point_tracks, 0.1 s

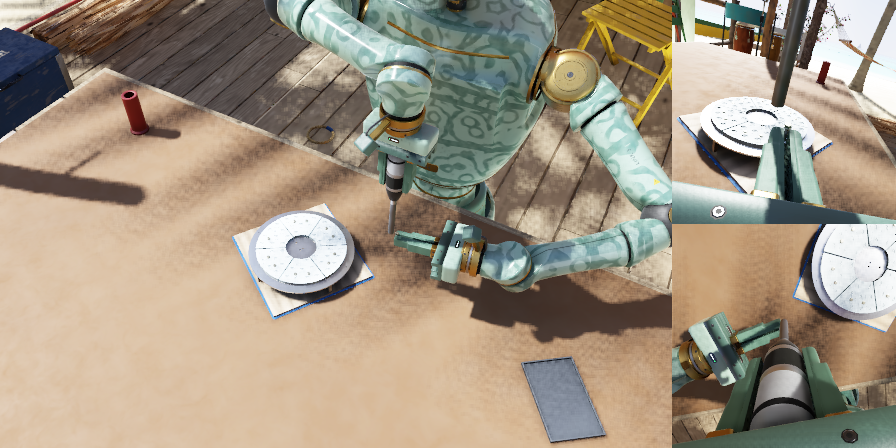R 102 -74 1000, 1 67 74, -87 -37 34, 33. L 125 29 1121, -92 -23 30, 38 -69 61, 2. Base. Camera 976, 0 -66 -75
0: (400.1, 123.4, 0.911)
1: (408.8, 184.8, 0.991)
2: (381.0, 174.2, 1.009)
10: (462.8, 253.7, 1.085)
11: (402.2, 234.1, 1.128)
12: (398.6, 242.5, 1.114)
base: (0.000, 0.000, 0.000)

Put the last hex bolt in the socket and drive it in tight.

0: (402.8, 123.9, 0.911)
1: (408.6, 184.3, 0.993)
2: (386.0, 175.7, 1.007)
10: (459.7, 252.8, 1.087)
11: (399.5, 232.9, 1.131)
12: (395.5, 242.3, 1.115)
